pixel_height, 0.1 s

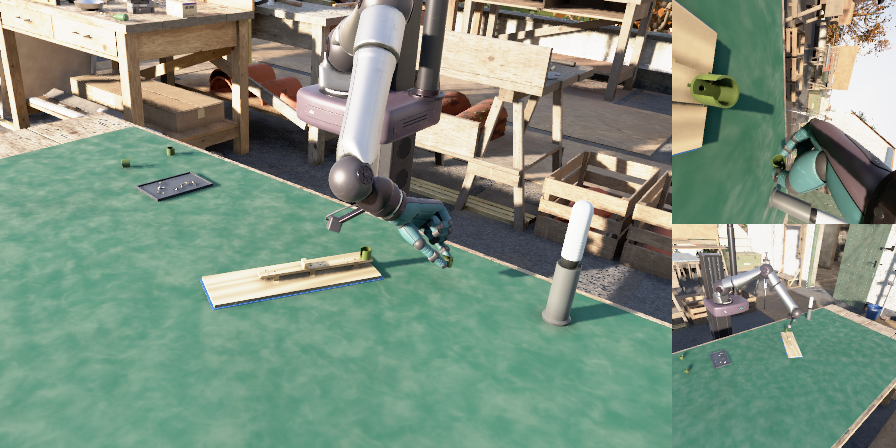R 224 554 999, 65 66 -38, 46 6 89, 7, tips 15 31 125, 15 62 126, 7 44 65, -10 42 57, -21 41 52. Base. Camera 604, 2 44 90, 100 -5 0

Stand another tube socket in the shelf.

R437245072479488492493t500508498i501493497m500500500r500500500l500500500 B500500500
